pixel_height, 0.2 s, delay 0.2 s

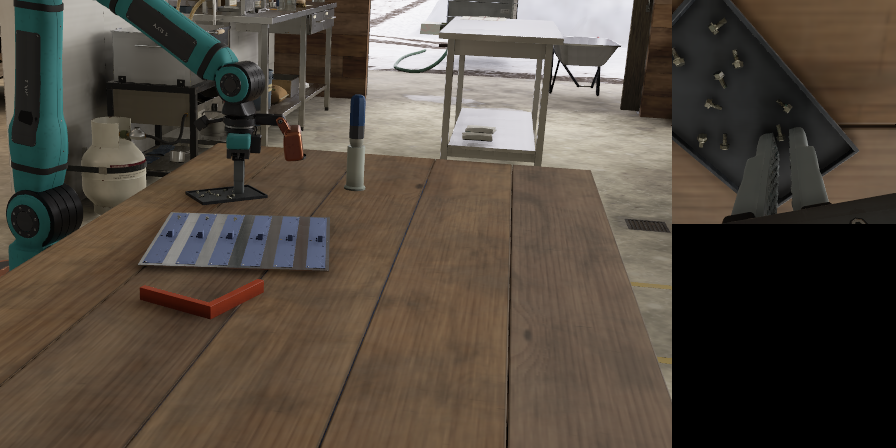R -192 487 1888, -1 100 0, -4 0 100, 10. Base. Camera 502, 1 29 96, 100 -3 0

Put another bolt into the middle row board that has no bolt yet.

R238186015500500499490 B500500500
